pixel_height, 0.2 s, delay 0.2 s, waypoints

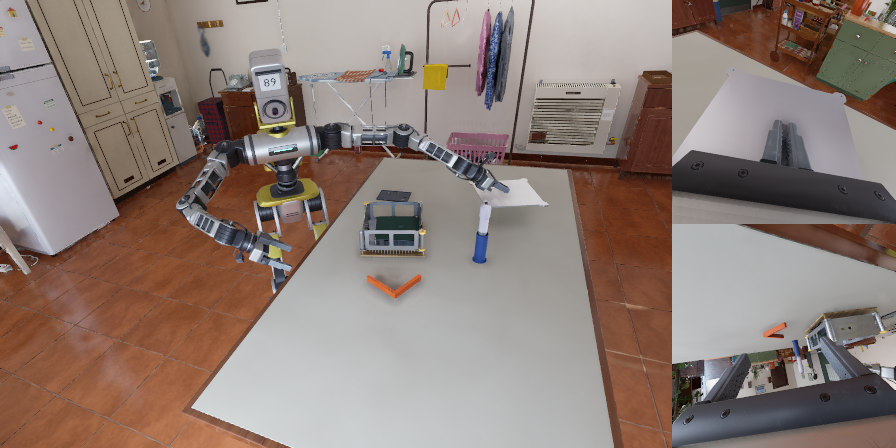R -229 731 1022, 82 57 9, -11 0 99, 97. L 611 747 1396, 84 54 -4, -5 0 -100, 8. Base. Camera 873, -5 52 85, 100 9 0

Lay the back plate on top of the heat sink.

R286255147500500500500 L504186133501499499492 B500500500
